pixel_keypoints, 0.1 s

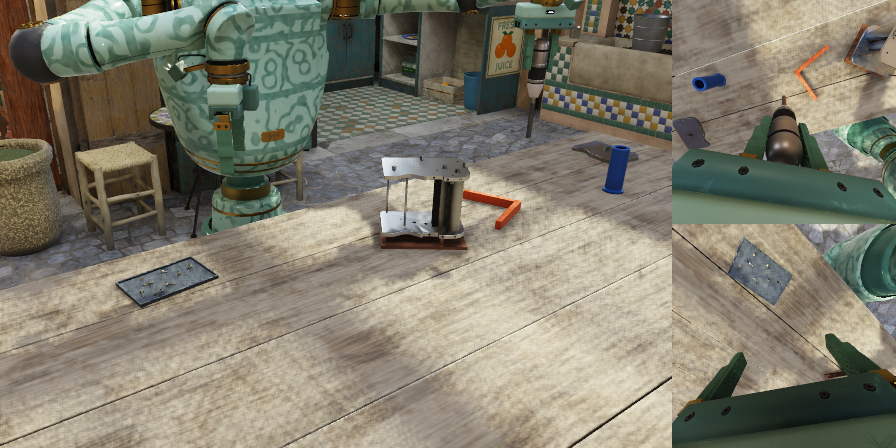R -169 -115 1037, 0 91 41, 2 -41 91, 110. L 426 -338 1324, 0 91 42, -100 4 -8, 35. Base. Camera 553, 0 -91 -42

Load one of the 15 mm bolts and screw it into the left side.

R392287500 L709171500695260501704260499 B485464500
